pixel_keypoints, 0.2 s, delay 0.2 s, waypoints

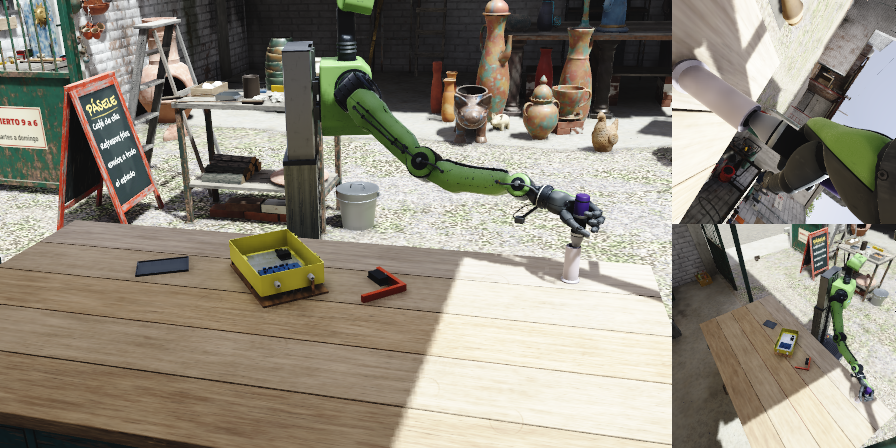R 643 11 1725, 26 49 -83, 95 2 31, 2, tips 30 32 124, 21 52 117, 5 47 104, -11 36 91. Base. Camera 1590, -3 -93 -37

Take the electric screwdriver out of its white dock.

R729472498734505490774507506t485454499i500552508m499558521r498571530
